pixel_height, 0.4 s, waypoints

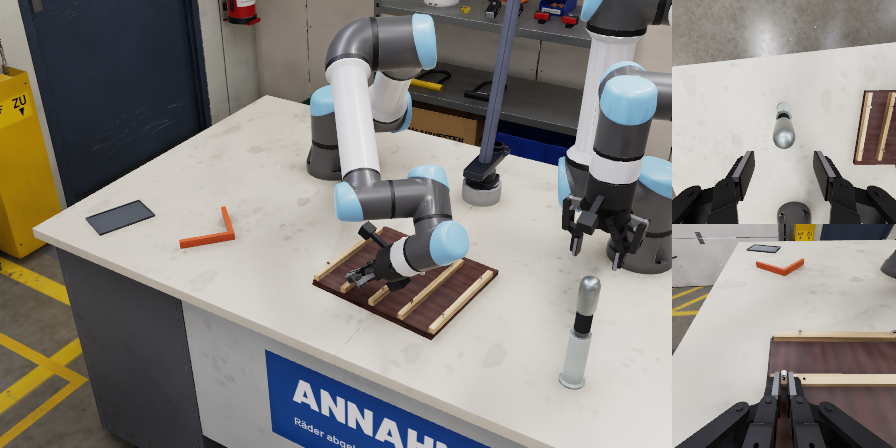R 26 969 1322, -61 62 49, 62 -1 79, 6. L 421 734 1058, -1 100 1, -78 -1 62, 63. Camera 1026, -1 54 84, 100 2 0

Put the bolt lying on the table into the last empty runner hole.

R357273057499500500494 L597251293501499500500
